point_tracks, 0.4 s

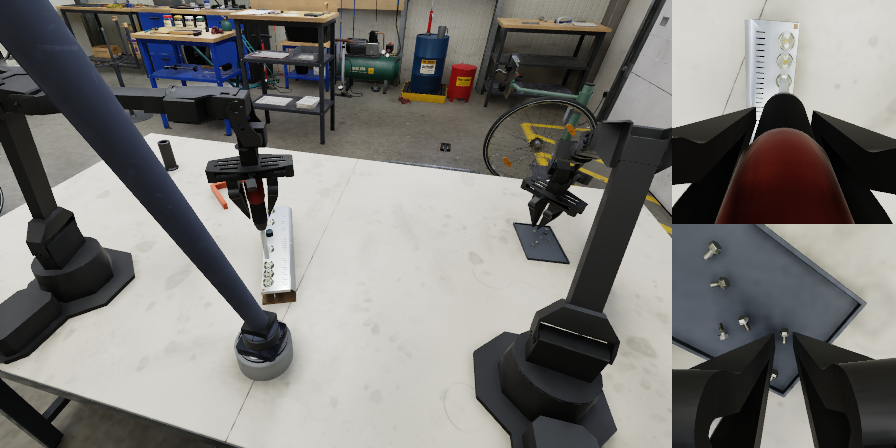R 536 0 902, 2 78 62, -46 -55 70, 11. L -150 -25 660, 1 80 60, -99 10 -11, 34. Camera 571, 1 -80 -60
0: (554.8, 184.1, 0.828)
1: (542.7, 226.2, 0.891)
2: (532.4, 219.7, 0.913)
10: (247.3, 152.7, 0.588)
11: (243.4, 211.3, 0.657)
12: (271.9, 208.7, 0.663)

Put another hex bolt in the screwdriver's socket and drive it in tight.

0: (553.3, 186.6, 0.833)
1: (541.5, 228.6, 0.895)
2: (531.8, 222.0, 0.918)
10: (247.3, 152.7, 0.588)
11: (246.2, 211.0, 0.657)
12: (269.0, 208.9, 0.662)
